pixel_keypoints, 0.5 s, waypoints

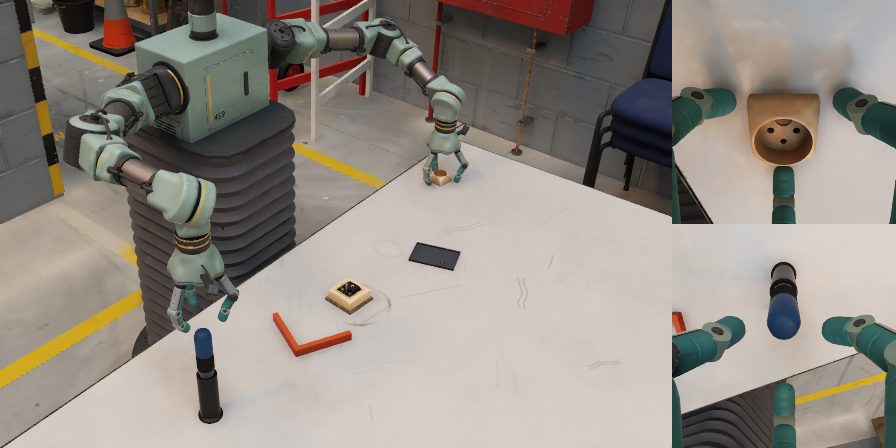R -241 158 1451, -2 83 56, -100 -5 4, 61, tips 0 -39 147, 33 19 146, -33 19 147. L 298 -138 2334, -2 82 57, 95 19 -24, 75, tips 0 46 146, 39 -23 146, -39 -23 146. Base. Camera 1204, 2 -83 -56

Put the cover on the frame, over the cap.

R359550500388633500341629500t500500500i500499499m500500500 L606371500614430501591423499t500485498i484510497m516510497 B500500500
